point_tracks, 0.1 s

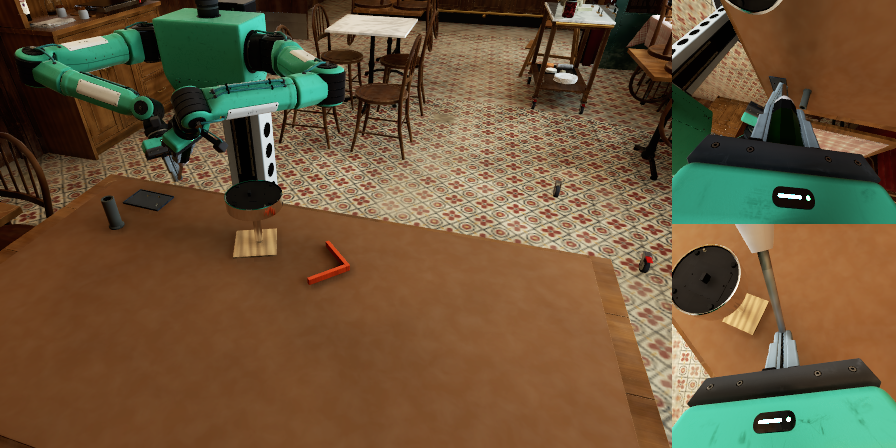R -463 -138 1288, 39 92 5, -79 36 -50, 2. L -402 -185 1157, -39 35 85, -57 64 -52, 33. Base. Camera 864, 0 -81 -59
0: (159.5, 137.3, 1.282)
1: (179.9, 174.4, 1.293)
2: (172.7, 176.7, 1.283)
10: (186.1, 127.9, 1.055)
11: (174.1, 158.1, 1.143)
12: (189.0, 147.0, 1.171)
base: (0.000, 0.000, 0.000)

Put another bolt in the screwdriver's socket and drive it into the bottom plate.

0: (159.4, 137.5, 1.282)
1: (182.5, 173.7, 1.297)
2: (170.3, 177.6, 1.279)
10: (186.0, 127.8, 1.055)
11: (178.6, 154.6, 1.152)
12: (184.4, 150.3, 1.162)
